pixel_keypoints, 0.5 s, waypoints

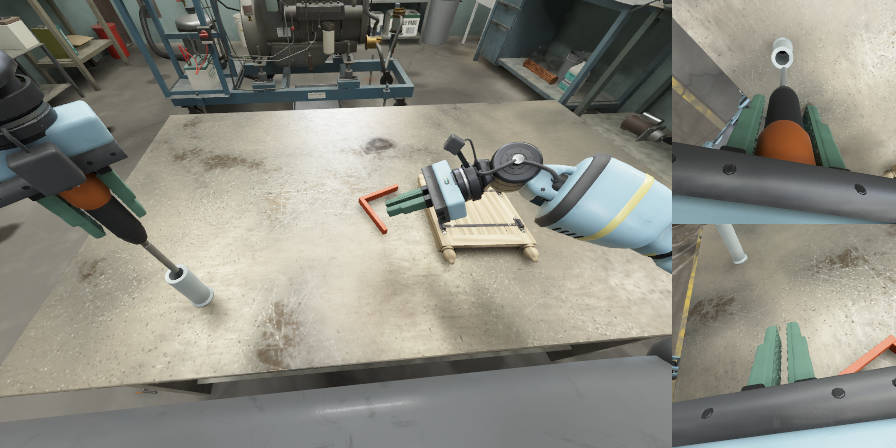R 115 -33 487, -88 29 38, 0 -79 62, 8. L -280 -9 304, 0 61 79, 71 -55 43, 37. Base. Head -5 52. Camera 1277, 0 -62 -79

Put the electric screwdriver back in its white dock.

R618443500556484496554465504 L237437741313520644298532701 B500500500
